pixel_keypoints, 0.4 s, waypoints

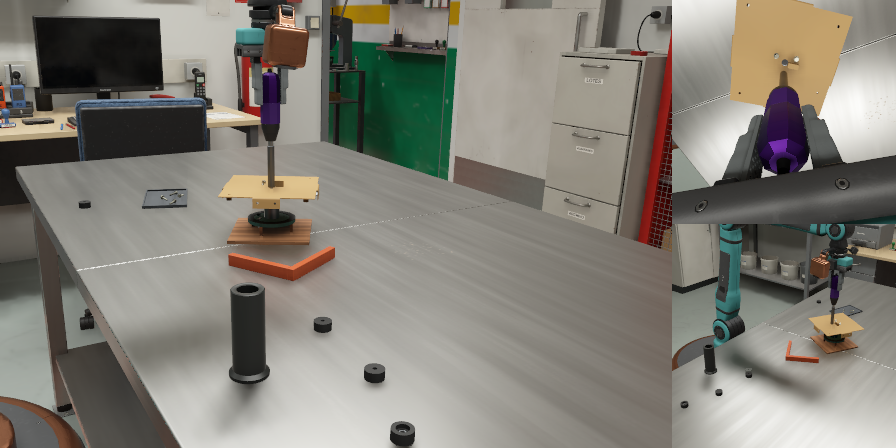R -119 -230 1205, -1 96 29, 91 -11 39, 34. Base. Camera 398, 2 -96 -29

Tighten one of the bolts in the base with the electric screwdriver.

R434212502423314503446314500
